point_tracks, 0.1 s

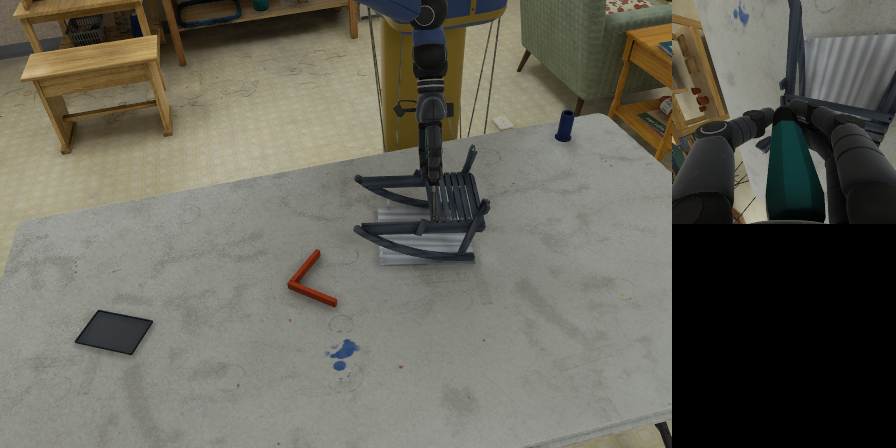R 222 -121 1337, 5 99 16, 7 -16 98, 17, tips 0 -23 176, 15 16 178, -15 19 177. Base. Camera 1038, -7 -75 -66
0: (430.4, 117.5, 1.318)
1: (432.3, 171.0, 1.318)
2: (430.8, 169.9, 1.355)
3: (0.000, -0.023, 0.176)
4: (0.015, 0.016, 0.178)
5: (-0.015, 0.019, 0.177)
base: (0.000, 0.000, 0.000)

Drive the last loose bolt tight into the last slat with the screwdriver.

0: (430.3, 117.1, 1.317)
1: (432.0, 170.4, 1.325)
2: (431.1, 169.7, 1.347)
3: (0.000, -0.002, 0.167)
4: (0.015, 0.000, 0.171)
5: (-0.015, 0.002, 0.170)
